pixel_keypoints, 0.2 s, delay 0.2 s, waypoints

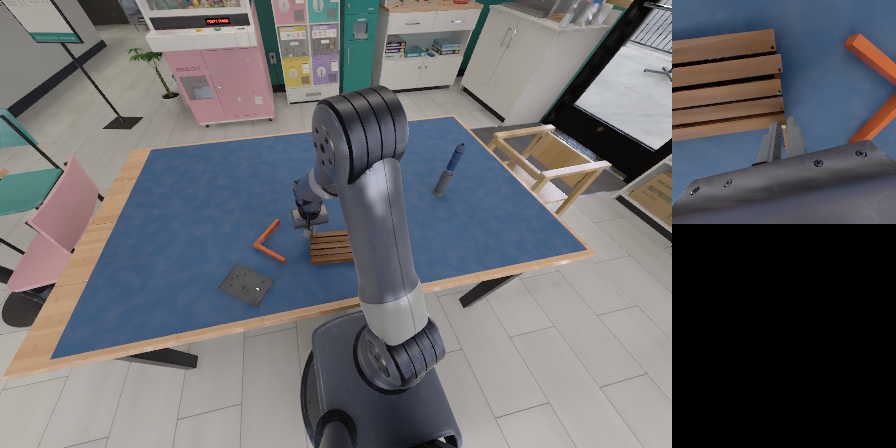R -89 27 787, -7 52 85, -96 19 -20, 11. Base. Camera 687, 0 -60 -80

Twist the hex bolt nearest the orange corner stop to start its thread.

R473481500477509498472511501 B500500500
